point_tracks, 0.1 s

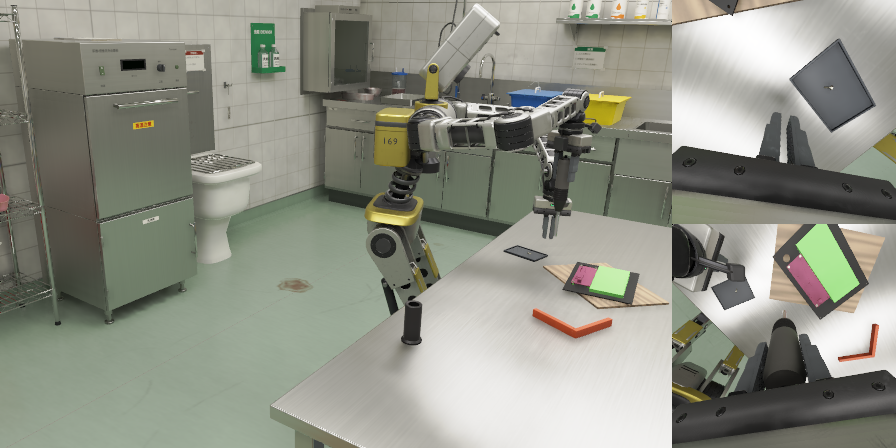R 642 -136 1684, -2 95 31, 54 28 -80, 37. L 685 34 1934, -2 95 32, -98 -9 19, 9. Base. Camera 1443, 2 -95 -31
0: (569.1, 132.3, 1.646)
1: (554.4, 172.7, 1.707)
2: (571.7, 177.0, 1.661)
10: (552.1, 197.9, 1.896)
11: (542.2, 233.2, 1.937)
12: (551.7, 234.0, 1.931)
base: (0.000, 0.000, 0.000)

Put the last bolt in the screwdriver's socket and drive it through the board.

0: (569.0, 131.7, 1.646)
1: (555.8, 172.5, 1.703)
2: (570.1, 176.0, 1.665)
10: (551.2, 198.1, 1.893)
11: (539.8, 232.7, 1.940)
12: (552.4, 234.9, 1.922)
